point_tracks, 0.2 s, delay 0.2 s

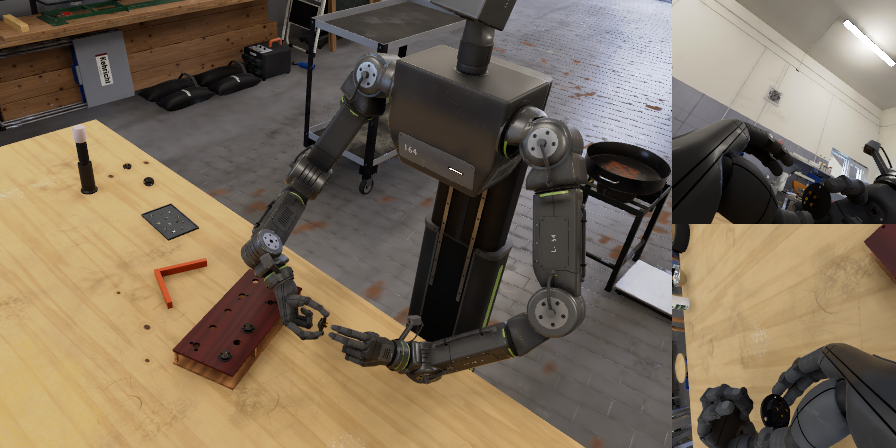R -31 202 1260, 91 32 -25, -32 95 4, 28, tips 12 18 105, 20 59 105, 5 59 106, -8 34 53, -17 34 47. L 5 216 1244, -93 -27 25, 22 13 97, 42, tips 12 -12 104, 20 -67 106, 5 -67 105, -8 -34 55, -17 -33 50. Base. Camera 1787, 8 -82 -57
0: (267.4, 301.4, 1.291)
1: (323.4, 311.0, 1.260)
2: (315.8, 333.3, 1.261)
3: (0.012, 0.018, 0.105)
4: (0.020, 0.059, 0.105)
5: (0.005, 0.059, 0.106)
6: (-0.008, 0.034, 0.053)
7: (-0.017, 0.034, 0.047)
10: (394.6, 350.1, 1.214)
11: (341.0, 330.1, 1.274)
12: (334.2, 331.3, 1.214)
13: (0.012, -0.012, 0.104)
14: (0.020, -0.067, 0.106)
15: (0.005, -0.067, 0.105)
16: (-0.008, -0.034, 0.055)
17: (-0.017, -0.033, 0.050)
base: (0.000, 0.000, 0.000)

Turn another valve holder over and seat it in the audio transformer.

0: (260.6, 292.9, 1.294)
1: (315.1, 311.2, 1.275)
2: (308.3, 325.7, 1.276)
3: (0.013, 0.021, 0.104)
4: (0.020, 0.058, 0.105)
5: (0.005, 0.058, 0.105)
10: (401.2, 352.0, 1.193)
11: (349.3, 335.0, 1.266)
12: (339.0, 335.4, 1.208)
13: (0.013, -0.012, 0.104)
15: (0.005, -0.066, 0.106)
